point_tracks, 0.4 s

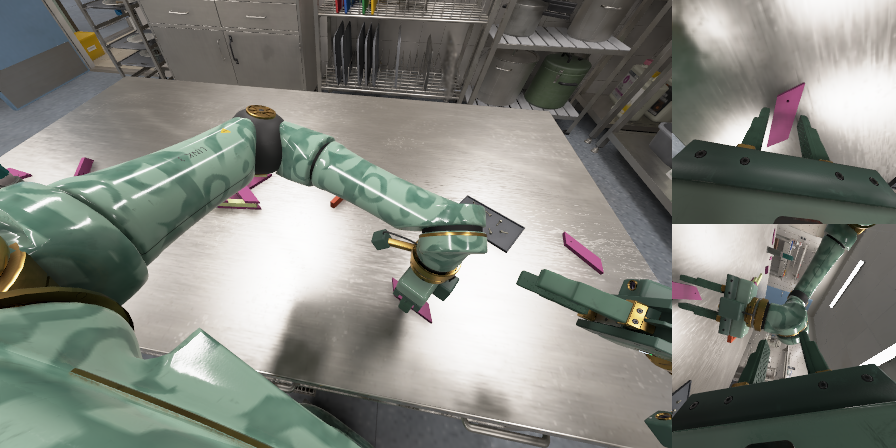R 239 68 301, -86 -40 32, -26 -20 -95, 42. L 145 138 490, -1 62 79, 66 -58 47, 40. Base. Head 31 52. Camera 486, 0 -62 -79
0: (669.1, 336.9, 0.264)
1: (527.2, 280.6, 0.331)
2: (553.6, 281.6, 0.272)
10: (429.7, 264.5, 0.396)
11: (419.1, 284.6, 0.504)
12: (402.6, 307.1, 0.477)
base: (0.000, 0.000, 0.000)
head: (0.538, 0.906)

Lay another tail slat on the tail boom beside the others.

0: (668.8, 336.8, 0.264)
1: (526.9, 280.6, 0.331)
2: (553.4, 281.5, 0.272)
10: (429.2, 265.0, 0.396)
11: (413.5, 292.2, 0.495)
12: (408.0, 299.8, 0.486)
head: (0.535, 0.907)
